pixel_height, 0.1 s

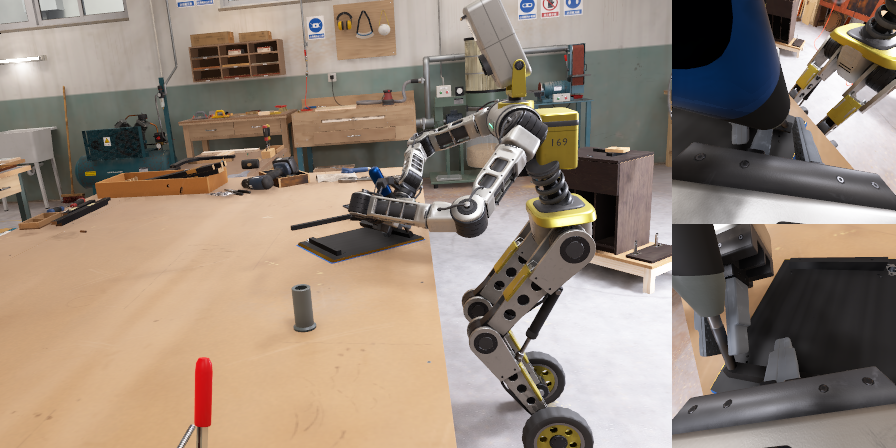R 112 498 1715, -46 58 -68, -83 -1 56, 0. L 158 465 1678, 59 47 66, 70 11 -70, 26. Base. Camera 521, -2 26 97, 100 8 0

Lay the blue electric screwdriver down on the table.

R386237001504501496500 L402223055500500500500
